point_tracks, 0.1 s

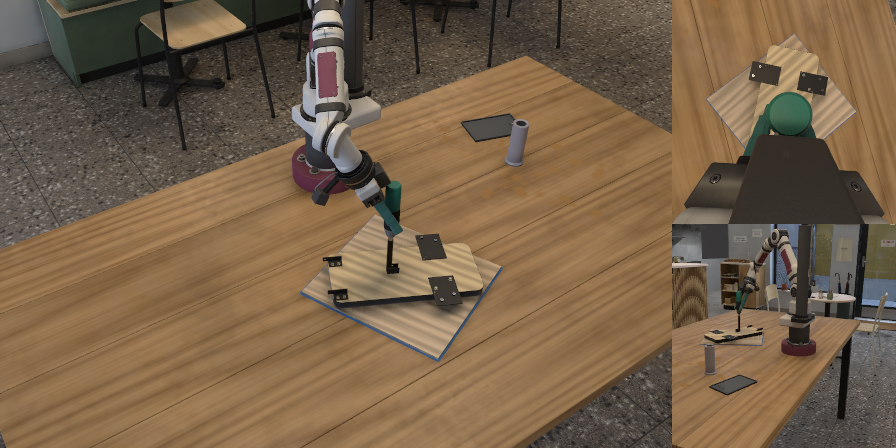R 110 -5 1354, 48 59 65, 23 63 -74, 30. Camera 1045, 0 -76 -65
0: (363.8, 181.4, 1.276)
1: (388.5, 212.4, 1.372)
2: (396.0, 228.5, 1.335)

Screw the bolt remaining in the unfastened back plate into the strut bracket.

0: (363.5, 181.6, 1.273)
1: (390.5, 217.2, 1.359)
2: (393.6, 223.7, 1.344)
